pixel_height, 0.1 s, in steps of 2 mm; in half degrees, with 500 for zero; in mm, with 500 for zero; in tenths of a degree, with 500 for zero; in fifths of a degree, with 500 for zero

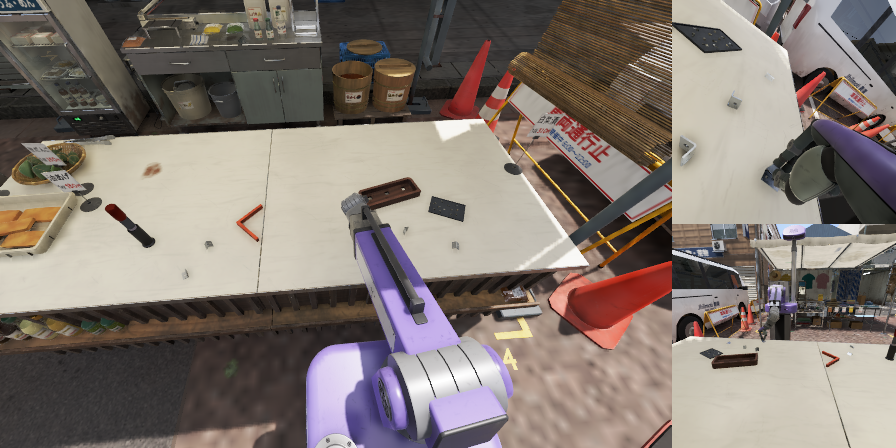R 165 841 509, -1 100 -1, 93 1 -36, 0, tips 16 42 121, 23 55 121, 7 56 122, -8 29 67, -17 31 59. Base. Head -5 54. Camera 1653, 0 81 59, 100 0 0

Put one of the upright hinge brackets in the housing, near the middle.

R380237417500495499500t500505499i500498500m500498499r500500498l501500501
